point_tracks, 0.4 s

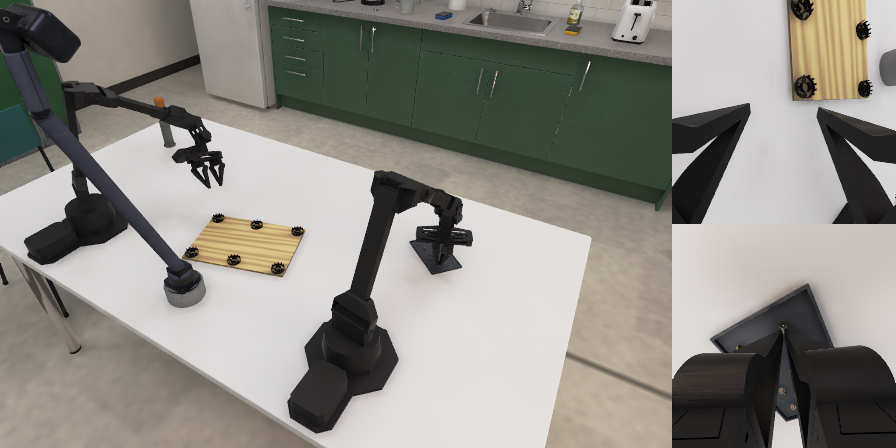R 295 107 1260, 0 79 61, -99 -8 9, 2. L -402 -131 1442, 28 95 11, -33 20 -92, 61. Camera 1633, 0 -79 -62
0: (444.6, 227.5, 1.186)
1: (441.9, 260.6, 1.259)
2: (434.2, 260.0, 1.261)
10: (201.2, 147.3, 1.428)
11: (205.1, 184.5, 1.404)
12: (219.7, 181.5, 1.479)

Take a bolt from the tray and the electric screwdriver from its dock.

0: (444.6, 227.5, 1.186)
1: (441.5, 260.6, 1.259)
2: (434.4, 260.0, 1.261)
10: (193.3, 135.5, 1.488)
11: (206.4, 167.0, 1.457)
12: (218.4, 164.7, 1.534)
